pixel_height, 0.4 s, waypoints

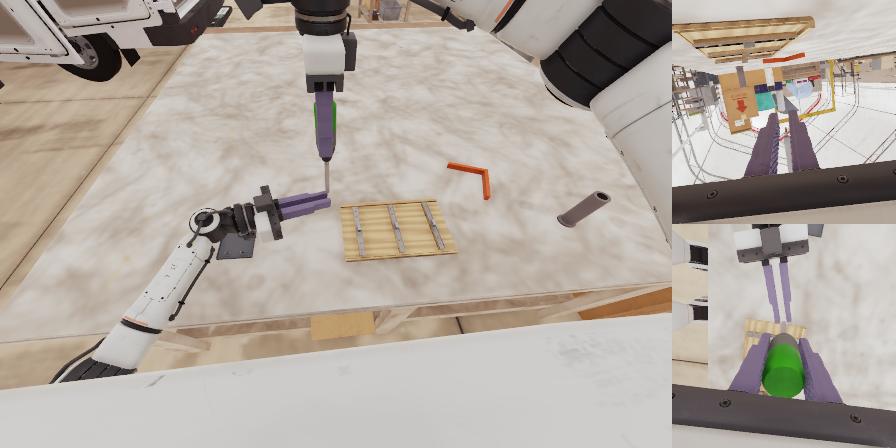R -21 258 364, -2 100 0, -9 -1 100, 37. L -29 419 360, 93 9 36, -37 0 93, 14. Base. Camera 556, 0 82 57, 100 0 0

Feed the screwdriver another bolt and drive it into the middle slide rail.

R324141299500500500490 L323202123500500500496 B500500500
